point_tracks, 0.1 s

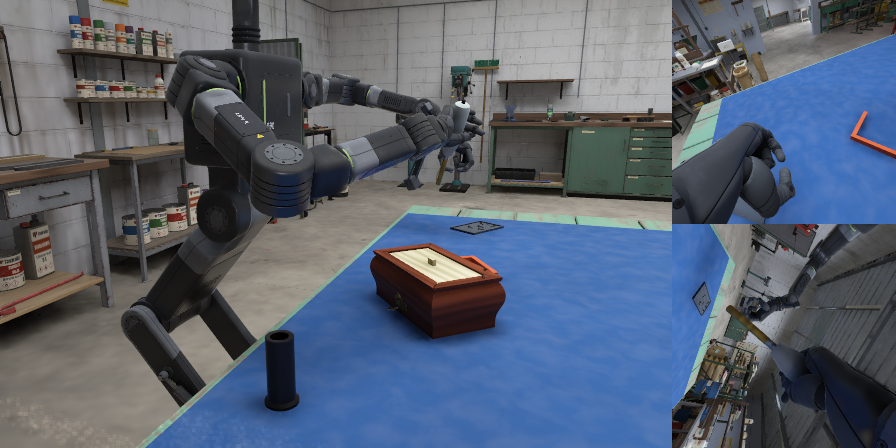R 309 -191 1102, 95 5 30, -24 -48 84, 0, tips 18 67 115, 21 79 126, 5 42 122, -12 59 120, -27 79 109. L 345 -144 1458, -12 99 -12, -93 -7 35, 2, tips 17 -34 106, 18 -59 107, 6 -44 74, -10 -40 66, -22 -39 59. Base. Camera 401, -1 -97 -24
0: (427.2, 129.9, 1.066)
1: (478.7, 137.0, 1.094)
2: (474.3, 134.0, 1.111)
3: (0.018, 0.067, 0.115)
4: (0.021, 0.079, 0.126)
5: (0.005, 0.042, 0.122)
6: (-0.012, 0.059, 0.120)
7: (-0.027, 0.079, 0.109)
10: (458.0, 133.2, 1.472)
11: (450.2, 173.1, 1.462)
12: (458.0, 173.4, 1.454)
13: (0.017, -0.034, 0.106)
14: (0.018, -0.059, 0.107)
15: (0.006, -0.044, 0.074)
16: (-0.010, -0.040, 0.066)
17: (-0.022, -0.039, 0.059)
base: (0.000, 0.000, 0.000)

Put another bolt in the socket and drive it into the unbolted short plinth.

0: (427.2, 129.4, 1.065)
1: (478.6, 136.8, 1.093)
2: (474.2, 133.7, 1.110)
3: (0.020, 0.088, 0.100)
4: (0.021, 0.073, 0.126)
5: (0.006, 0.034, 0.117)
6: (-0.012, 0.060, 0.120)
7: (-0.027, 0.078, 0.109)
10: (458.0, 133.1, 1.471)
11: (450.2, 173.0, 1.461)
12: (458.0, 173.3, 1.454)
13: (0.017, -0.035, 0.106)
15: (0.006, -0.044, 0.073)
17: (-0.021, -0.039, 0.059)
base: (0.005, 0.027, 0.000)
